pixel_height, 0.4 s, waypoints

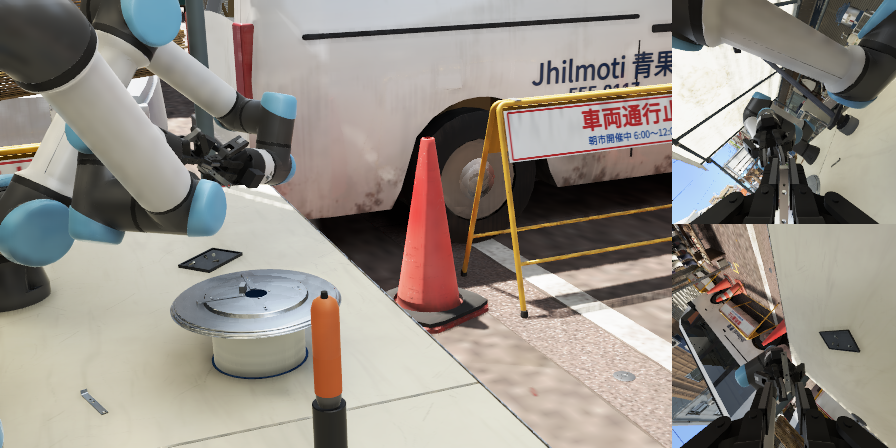R -249 310 1333, 33 43 84, -70 71 -9, 24. L -246 336 1466, -38 -24 -89, -55 83 1, 9. Camera 557, -1 30 95, 100 4 0

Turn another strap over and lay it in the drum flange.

R199166244509501503500 L207162235492502523498
